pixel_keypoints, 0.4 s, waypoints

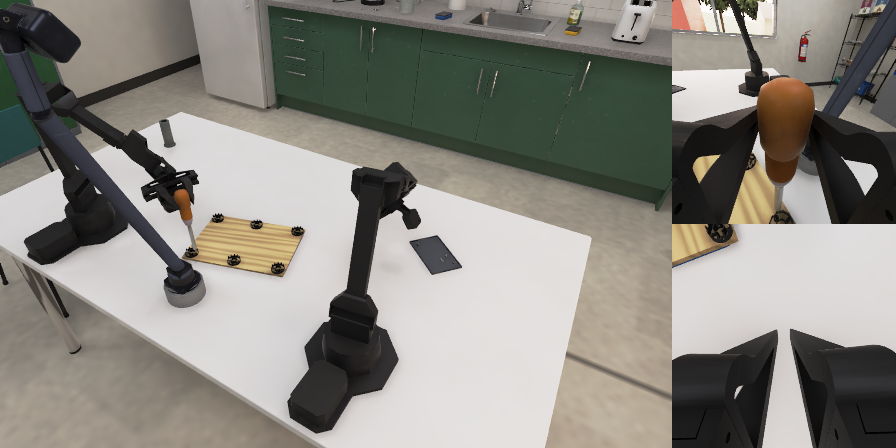R 93 -15 1319, -47 51 72, 52 -51 69, 11. L -398 -52 1158, 61 60 -52, -79 38 -49, 36. Camera 1633, 0 -79 -62

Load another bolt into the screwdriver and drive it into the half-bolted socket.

R576464483554508482561499486 L331433502341475503358466500
